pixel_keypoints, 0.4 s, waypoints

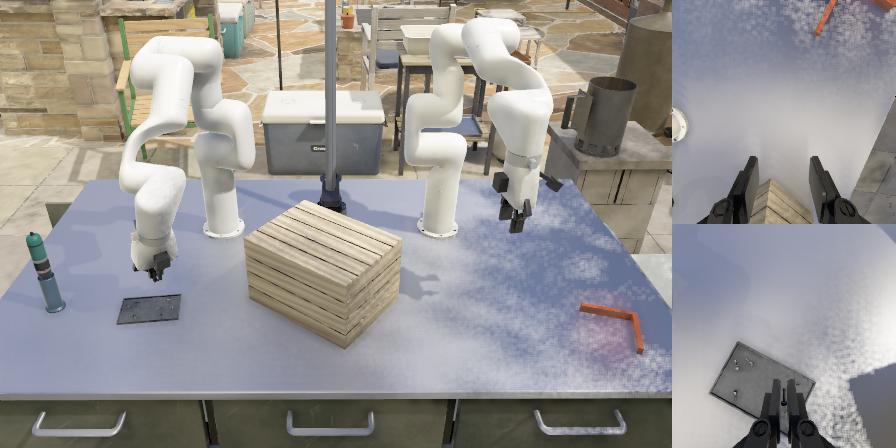R -449 118 1457, -21 63 75, 82 -30 48, 6. L 417 -14 1389, 0 85 53, 18 52 -83, 50. Camera 976, 0 -85 -53

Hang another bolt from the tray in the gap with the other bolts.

R366456466360510466367505465 L682422500
